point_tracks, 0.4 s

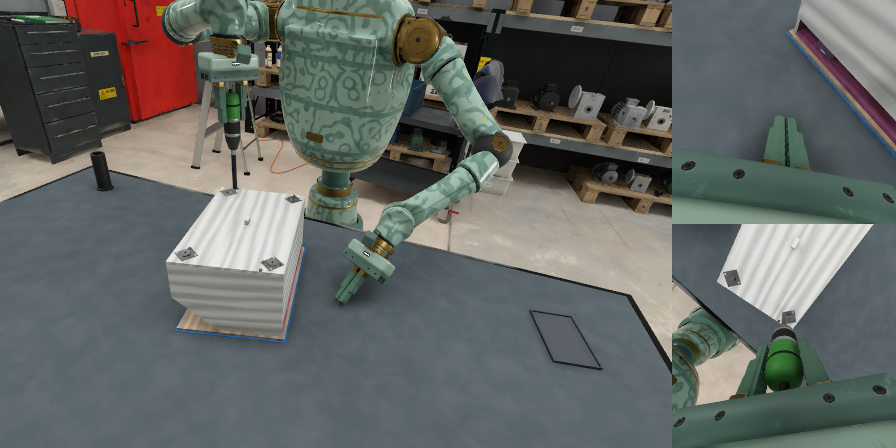R -223 -233 799, -10 85 51, -70 30 -64, 34. L 15 161 833, -60 80 -7, -66 -44 61, 2. Base. Camera 574, 10 -86 -51
0: (228.0, 53.2, 0.738)
1: (241.8, 112.7, 0.816)
2: (219.4, 115.7, 0.782)
10: (373.3, 251.7, 0.841)
11: (338.4, 292.5, 0.840)
12: (344.9, 297.9, 0.826)
base: (0.000, 0.000, 0.000)

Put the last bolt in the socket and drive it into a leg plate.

0: (228.3, 57.5, 0.742)
1: (240.1, 116.6, 0.818)
2: (221.7, 119.2, 0.789)
10: (373.7, 250.7, 0.839)
11: (339.4, 291.9, 0.840)
12: (345.6, 297.0, 0.828)
